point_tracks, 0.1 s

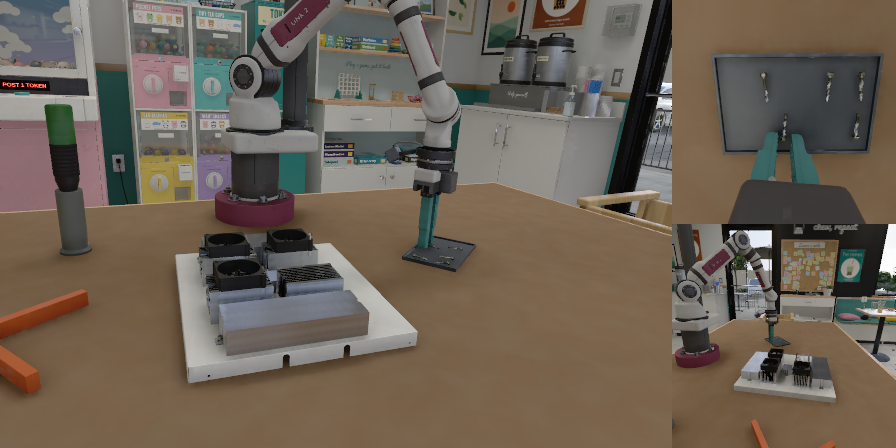R 169 30 875, -5 95 30, -57 22 -79, 12. Camera 298, 5 -95 -30
0: (431.9, 176.2, 0.839)
1: (428.0, 236.6, 0.888)
2: (421.0, 240.8, 0.862)

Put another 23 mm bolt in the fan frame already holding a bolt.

0: (431.8, 177.4, 0.840)
1: (426.6, 238.4, 0.884)
2: (422.3, 241.0, 0.868)
